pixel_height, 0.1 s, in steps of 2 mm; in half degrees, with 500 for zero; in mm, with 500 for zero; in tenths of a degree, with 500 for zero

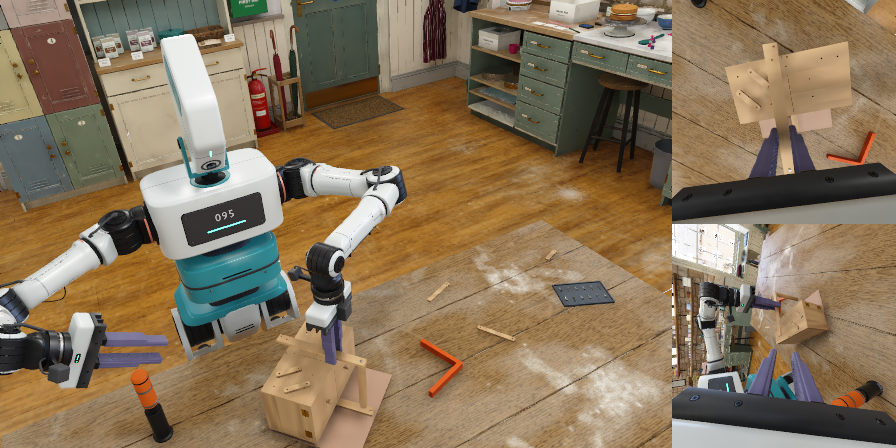R -409 734 720, 70 54 47, -43 84 -32, 28. L -75 882 821, -2 100 -3, 42 4 91, 20. Base. Camera 1854, -4 55 84, 100 8 0

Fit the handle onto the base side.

R154350560500500500500 L334362471502496497490 B500500500
